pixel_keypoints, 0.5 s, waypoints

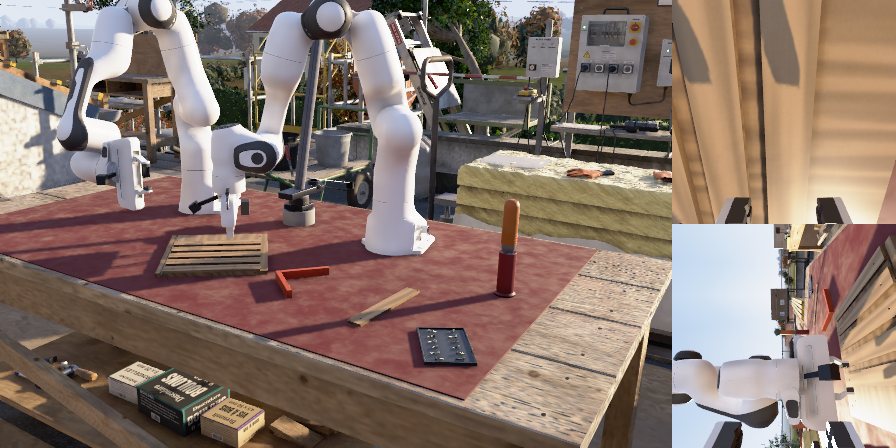R -515 -129 1828, 83 16 -53, 0 96 28, 55. L -287 16 1834, 0 96 27, -10 -27 96, 43. Camera 1341, 1 -96 -28

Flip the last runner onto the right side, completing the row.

R282420500310407500312448500 L402434465403494470404506462
